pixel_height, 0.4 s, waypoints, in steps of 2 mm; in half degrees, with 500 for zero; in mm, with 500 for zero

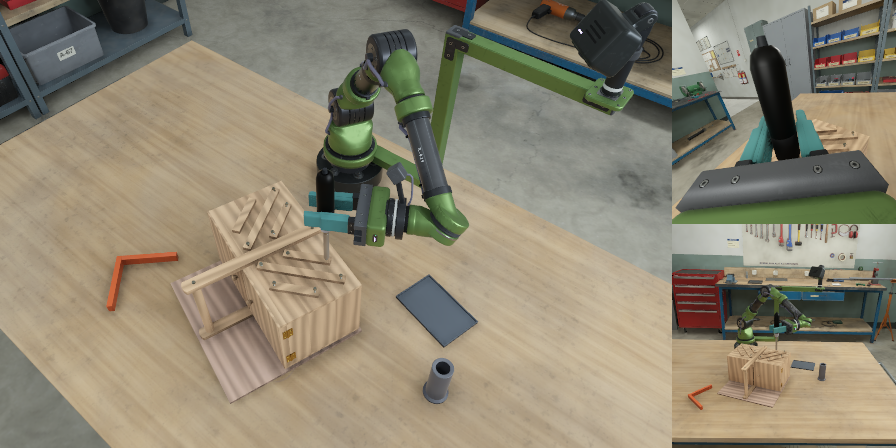R -39 673 613, -99 1 15, 15 1 99, 34. Camera 1745, 0 76 65, 100 0 0

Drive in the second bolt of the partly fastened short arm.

R313209534500500500466
